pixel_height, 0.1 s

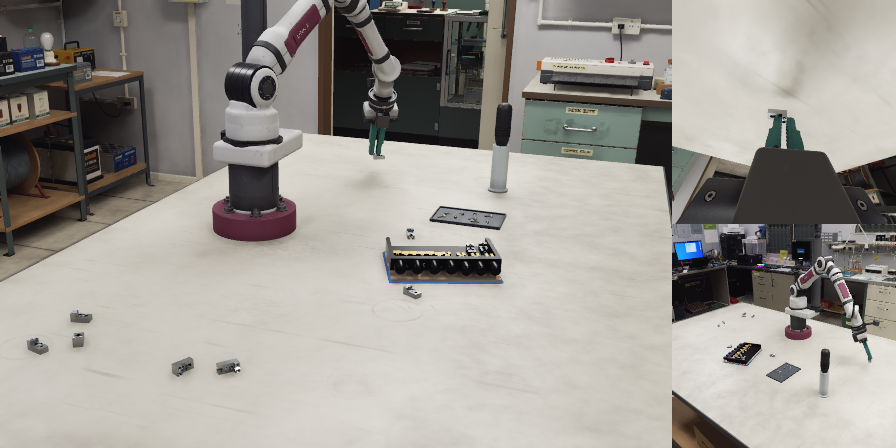R 106 475 1941, -7 91 41, -99 0 -16, 6. Camera 532, 0 33 94, 100 -1 0

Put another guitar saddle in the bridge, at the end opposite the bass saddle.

R387146072499511500494
